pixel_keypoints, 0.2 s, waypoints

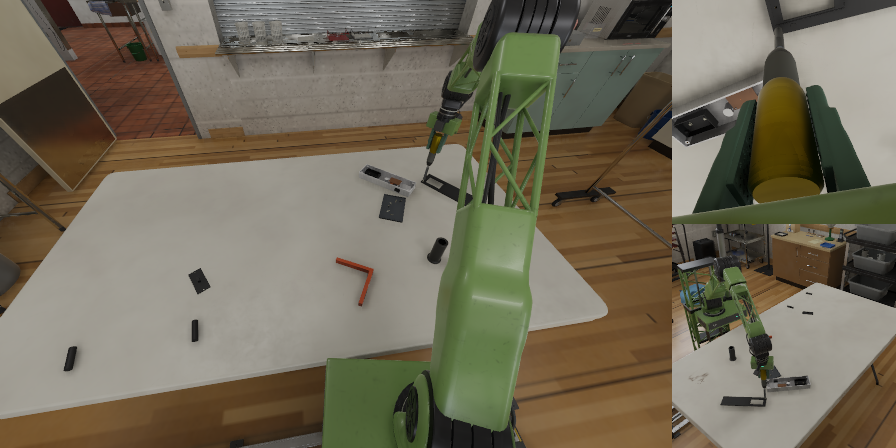R 400 -302 1045, -10 74 67, 73 51 -45, 34. Base. Head 2 48. Camera 747, 0 -67 -74

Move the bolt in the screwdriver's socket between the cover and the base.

R606346500593388493597391508 B500500500
